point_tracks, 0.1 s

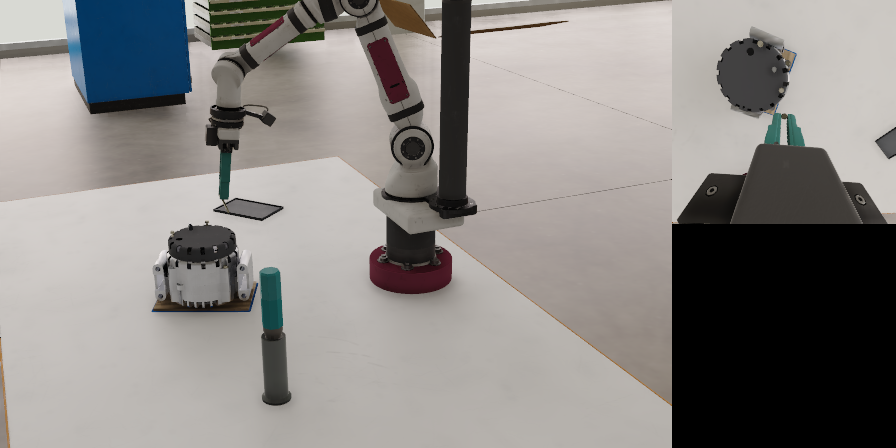R -224 -64 1844, -9 94 34, -22 -35 91, 8. Camera 1561, -2 -93 -36
0: (225.8, 132.6, 1.804)
1: (223.6, 193.2, 1.831)
2: (222.1, 188.8, 1.857)

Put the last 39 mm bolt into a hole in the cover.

0: (237.8, 133.8, 1.775)
1: (226.6, 193.9, 1.803)
2: (226.3, 190.7, 1.822)
